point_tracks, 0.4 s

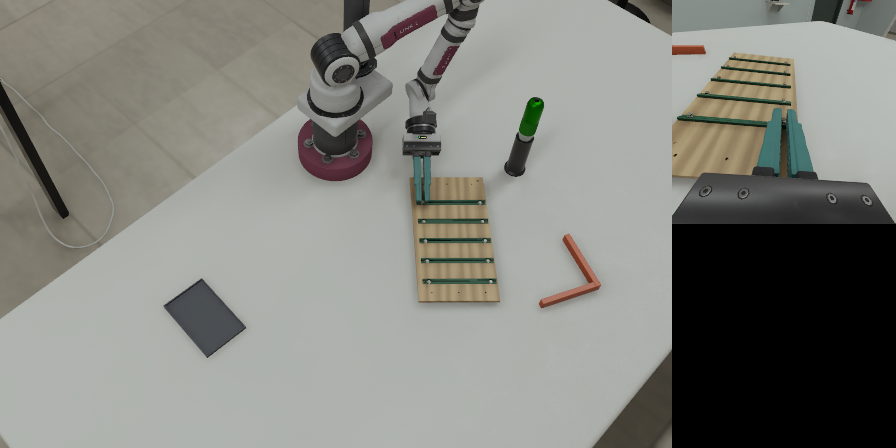R 188 -60 1610, 0 98 -22, -100 -1 -1, 6. Camera 1345, 0 -55 -83
0: (420.5, 142.6, 1.637)
1: (427.8, 195.5, 1.610)
2: (415.7, 195.4, 1.610)

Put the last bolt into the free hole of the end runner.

0: (420.5, 143.2, 1.638)
1: (426.5, 196.0, 1.612)
2: (417.1, 195.9, 1.612)
